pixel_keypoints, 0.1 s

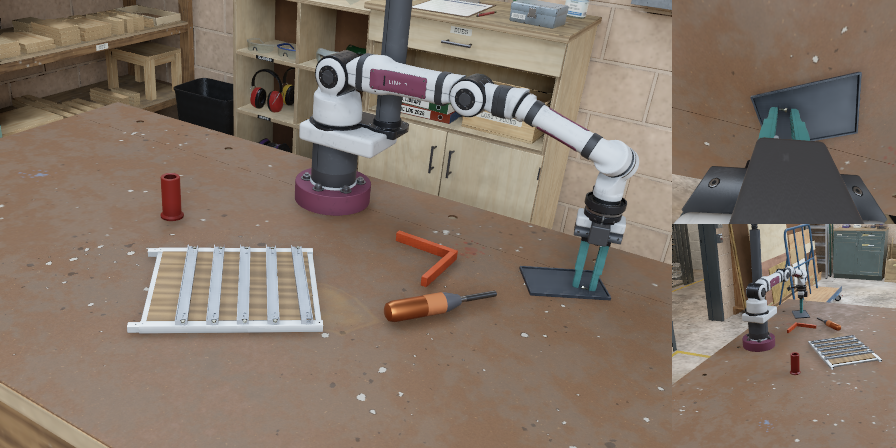R 463 108 1325, -6 89 46, -94 -20 27, 18. Camera 690, 6 -89 -46

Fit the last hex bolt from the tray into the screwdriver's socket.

R761500500
